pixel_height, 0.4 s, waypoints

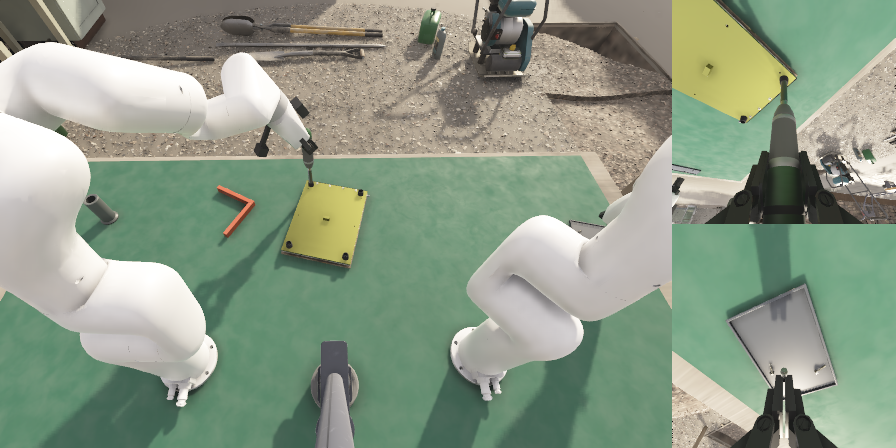R 721 727 449, 6 99 8, -80 0 60, 2. L -78 597 645, 40 88 24, -50 0 86, 29. Camera 795, 0 84 55, 100 0 0

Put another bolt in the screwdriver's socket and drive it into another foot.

R610231068500500500498 L304137212500499500471
